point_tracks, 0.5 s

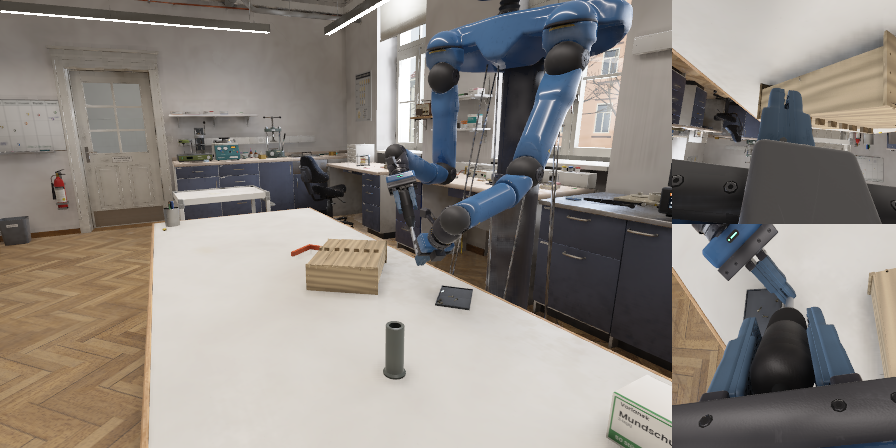R 228 -55 1262, 9 84 -53, -95 23 20, 38. L 256 109 1193, -22 53 82, -96 3 -28, 2. Base. Camera 501, -2 -97 -23
0: (399.5, 176.6, 1.326)
1: (415.1, 203.6, 1.256)
2: (397.3, 207.9, 1.268)
10: (436.6, 239.1, 1.095)
11: (416.3, 259.1, 1.190)
12: (422.7, 258.7, 1.197)
base: (0.000, 0.000, 0.000)

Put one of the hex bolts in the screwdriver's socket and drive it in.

0: (399.6, 176.2, 1.326)
1: (413.8, 203.5, 1.257)
2: (399.0, 207.1, 1.267)
10: (436.8, 239.5, 1.096)
11: (414.2, 259.5, 1.189)
12: (425.1, 258.9, 1.199)
